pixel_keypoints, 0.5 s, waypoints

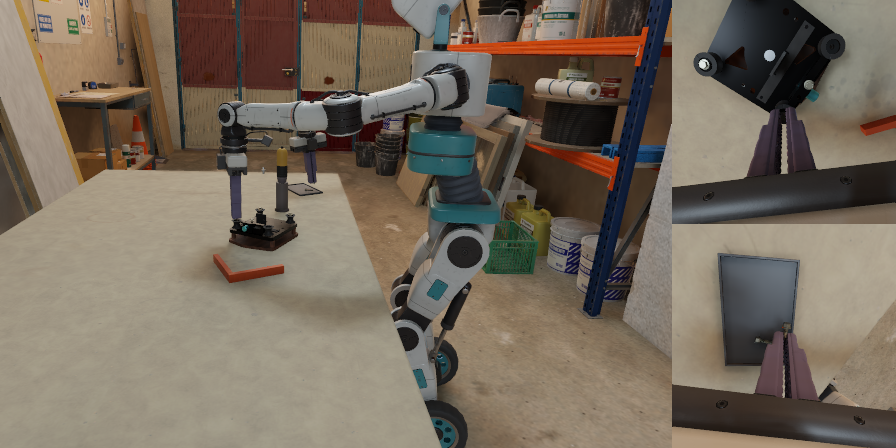R -89 -167 1867, 8 92 37, 88 -24 41, 4. L -265 -29 1325, -4 94 33, 30 33 -90, 7. Base. Camera 491, 4 -95 -32

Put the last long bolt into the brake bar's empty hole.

R479380456477430449478429450 L399416500401485497400479504 B500500500
